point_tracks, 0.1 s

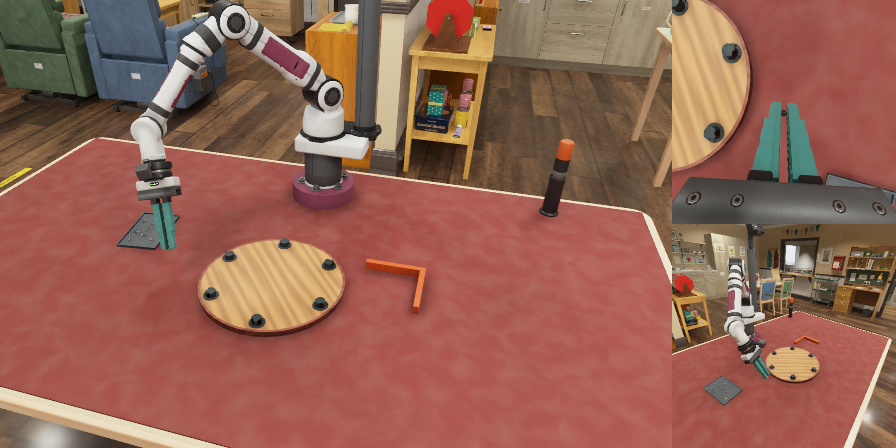R -356 42 1124, 14 99 8, -99 14 8, 6. Camera 724, 1 -84 -54
0: (157.9, 186.6, 1.114)
1: (173.3, 241.8, 1.123)
2: (161.5, 243.4, 1.125)

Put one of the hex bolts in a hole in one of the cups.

0: (164.3, 192.9, 1.075)
1: (179.6, 249.0, 1.100)
2: (170.7, 249.7, 1.103)
